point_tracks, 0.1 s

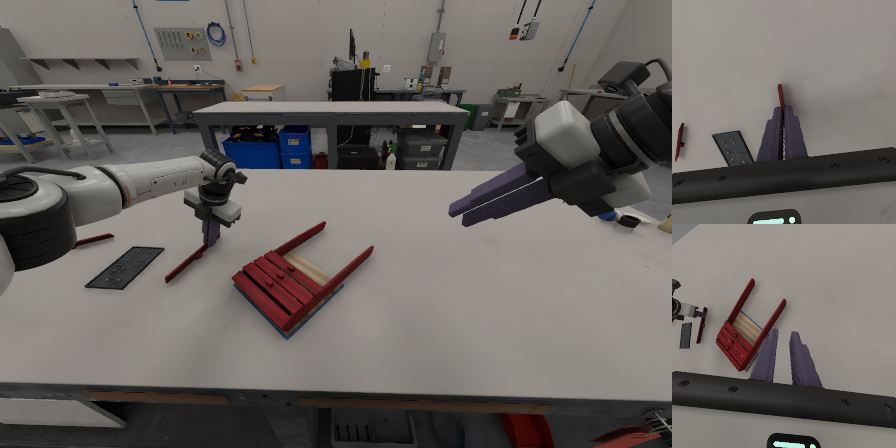R 208 -18 364, -39 35 85, 83 53 17, 19. L -369 47 655, -41 67 62, 87 49 3, 4. Base. Camera 439, 0 -82 -57
0: (553.0, 171.9, 0.263)
1: (454.2, 205.7, 0.361)
2: (471.7, 218.5, 0.368)
10: (211.8, 210.1, 0.582)
11: (212.6, 241.2, 0.656)
12: (205.4, 237.2, 0.655)
base: (0.000, 0.000, 0.000)

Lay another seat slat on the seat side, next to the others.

0: (547.2, 172.4, 0.265)
1: (450.7, 206.1, 0.363)
2: (468.2, 218.7, 0.370)
10: (211.0, 208.4, 0.579)
11: (211.7, 239.6, 0.653)
12: (205.6, 236.3, 0.653)
